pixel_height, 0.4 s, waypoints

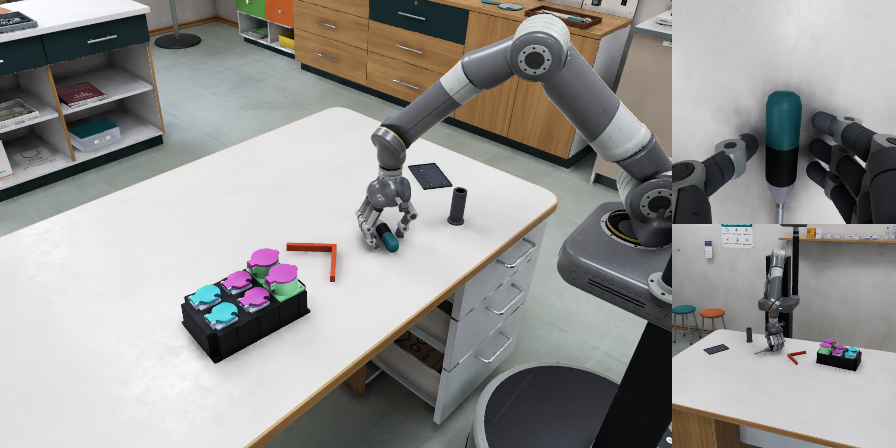R 142 885 1233, 0 100 -1, -97 0 -26, 53, tips 0 -40 176, 30 37 178, 0 37 178, -30 37 178. Base. Camera 915, 1 57 82, 100 -1 0

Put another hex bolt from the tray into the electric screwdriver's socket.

R387214085500500500501t500499500i500500500m500500500r500500500 B500500500
